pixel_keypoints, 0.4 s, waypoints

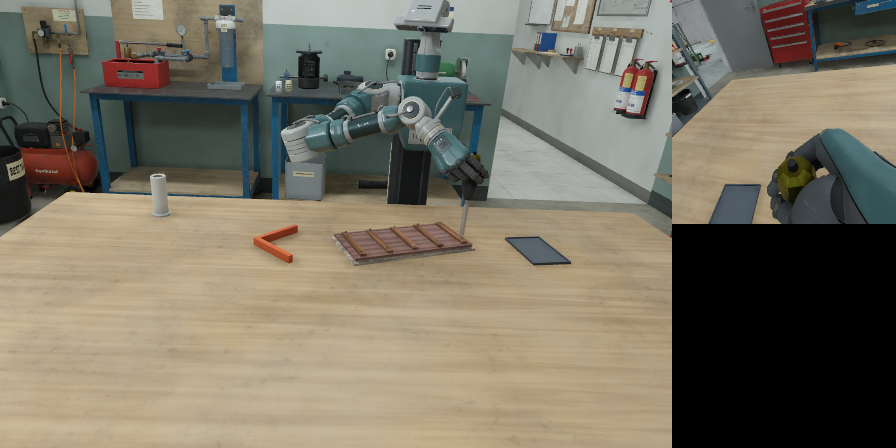R 343 -111 1196, 72 63 29, -1 43 -90, 0, tips 15 40 122, 24 48 123, 6 50 124, -10 44 55, -22 42 51. Base. Camera 527, 4 -92 -38

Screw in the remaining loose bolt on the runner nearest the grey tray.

R611378501642427502644431502t499529486i497491496m498484488r500499501l501499500 B500500500
